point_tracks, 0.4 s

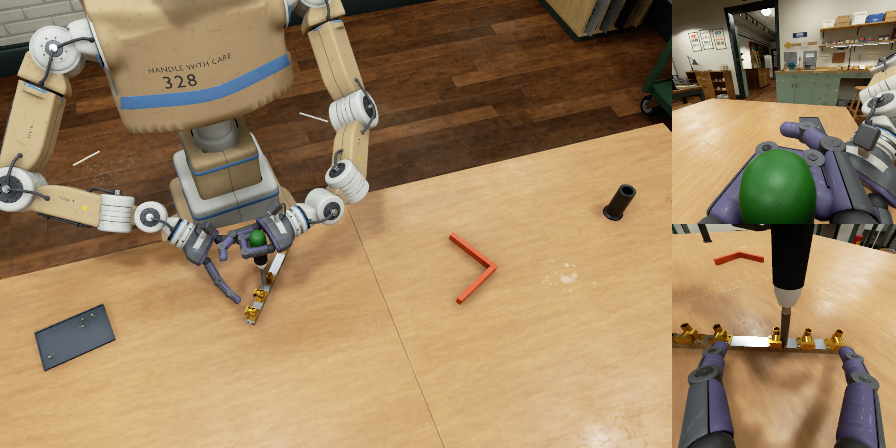R -194 102 1260, 84 50 22, -31 77 -56, 126, tips 0 -75 146, 0 74 147. L -220 68 1123, -83 45 -32, -55 -69 47, 0, tips 0 4 140, 0 19 67. Base. Camera 1131, 1 -59 -81
0: (198.8, 242.4, 1.234)
1: (259.8, 242.9, 1.301)
2: (233.7, 296.8, 1.220)
3: (0.000, -0.075, 0.146)
4: (0.000, 0.074, 0.147)
10: (276.0, 230.1, 1.162)
11: (220.9, 253.9, 1.128)
12: (225.5, 261.2, 1.119)
13: (0.000, 0.004, 0.140)
14: (0.000, 0.019, 0.067)
base: (0.000, 0.000, 0.000)

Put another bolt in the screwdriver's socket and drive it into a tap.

0: (198.8, 242.3, 1.234)
1: (259.8, 242.8, 1.301)
2: (233.7, 296.7, 1.220)
10: (276.2, 231.4, 1.167)
11: (221.2, 255.0, 1.132)
12: (225.9, 262.3, 1.123)
13: (0.000, -0.003, 0.138)
14: (-0.003, -0.010, 0.020)
